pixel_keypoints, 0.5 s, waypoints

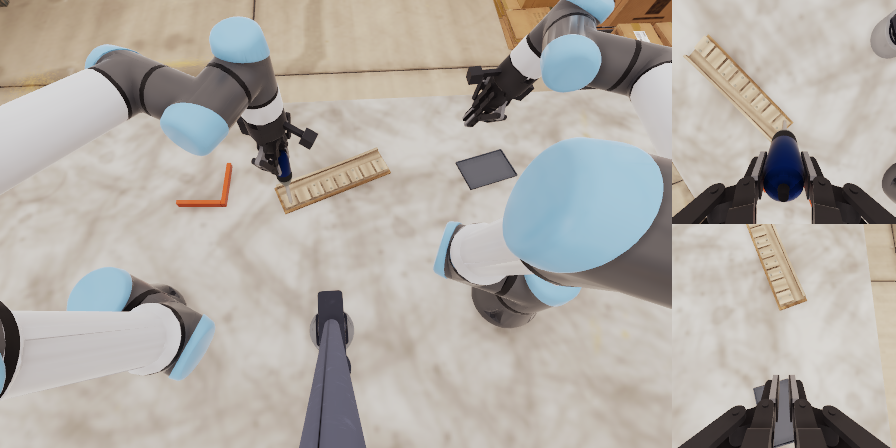R 321 -252 805, -35 41 85, -6 -91 41, 10. L -121 -138 734, 5 42 91, -34 86 -38, 36. Camera 841, 0 -41 -91

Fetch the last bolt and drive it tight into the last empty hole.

R675279500 L429346506438417508447391502
